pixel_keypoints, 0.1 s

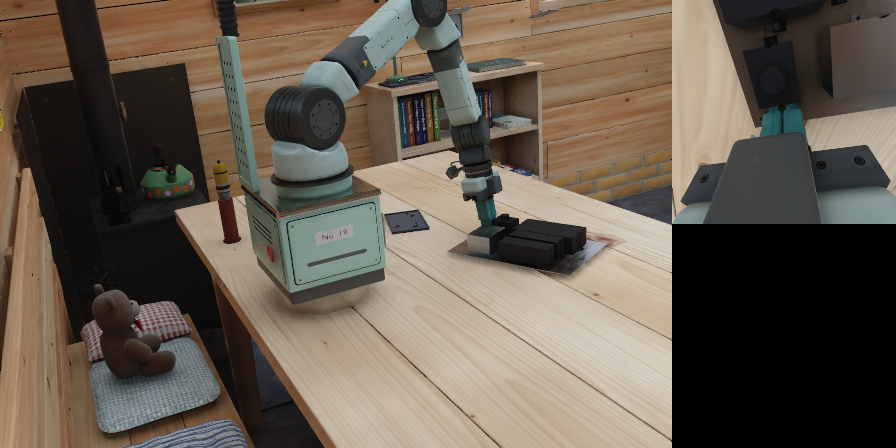R 364 2 1684, 24 95 21, -67 32 -67, 6. Camera 622, -11 -94 -33

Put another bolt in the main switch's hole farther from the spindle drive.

R641427501653498499649501502
